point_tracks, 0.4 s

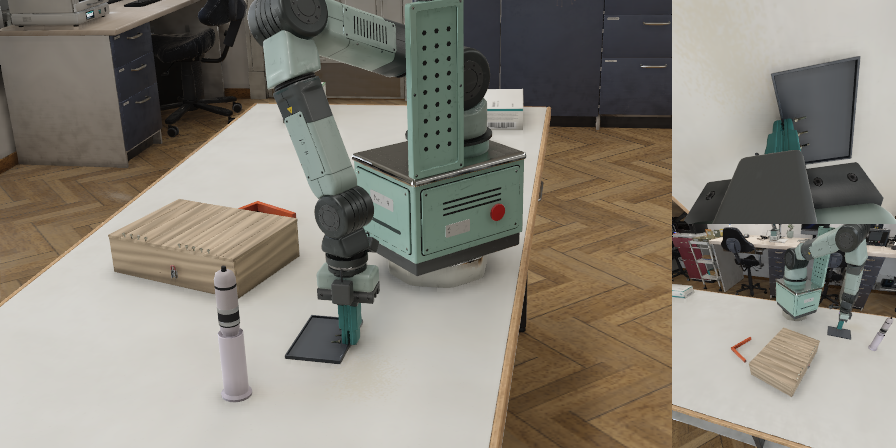R 25 187 1578, 5 93 36, -96 -5 28, 3. Camera 772, -5 -93 -37
0: (346.5, 269.0, 1.534)
1: (356.6, 334.3, 1.575)
2: (343.5, 333.2, 1.581)

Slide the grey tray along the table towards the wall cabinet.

0: (330.3, 267.6, 1.543)
1: (339.5, 332.6, 1.583)
2: (328.0, 331.5, 1.589)
